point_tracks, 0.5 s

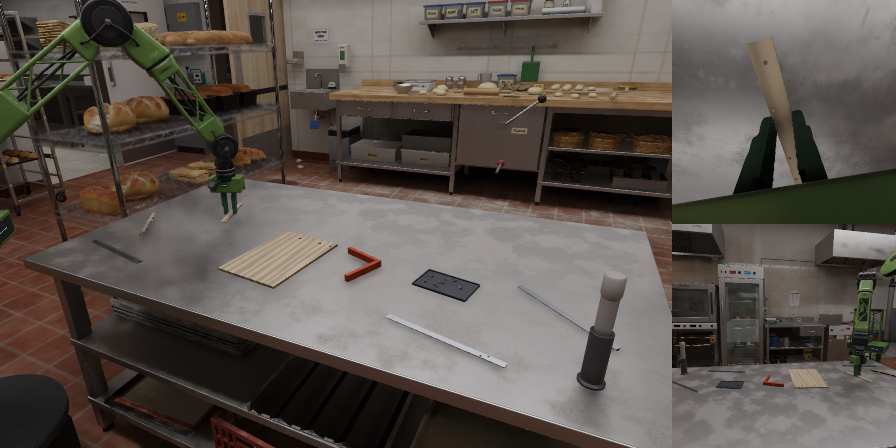R -369 -34 1570, 3 93 38, -99 -1 11, 20. Base. Camera 601, -3 -93 -38
0: (225.9, 180.5, 1.525)
1: (235.6, 213.4, 1.568)
2: (224.6, 213.3, 1.572)
base: (0.000, 0.000, 0.000)

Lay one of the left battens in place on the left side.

0: (229.2, 183.4, 1.448)
1: (236.2, 218.7, 1.485)
2: (230.2, 216.9, 1.502)
